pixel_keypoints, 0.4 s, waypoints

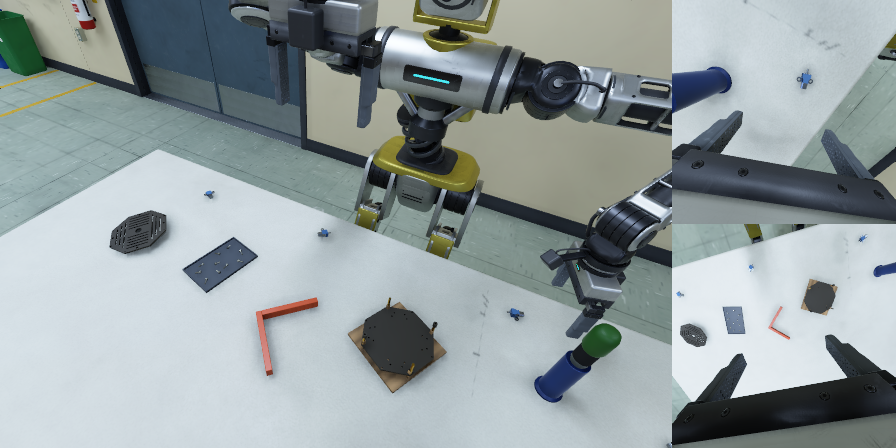R -18 -154 451, -4 73 68, 88 34 -32, 110. L 448 158 682, 0 74 67, 22 -66 72, 110. Base. Camera 658, 4 -73 -68

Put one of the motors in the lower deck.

R486158500 L720559587687579574702655583 B500500500
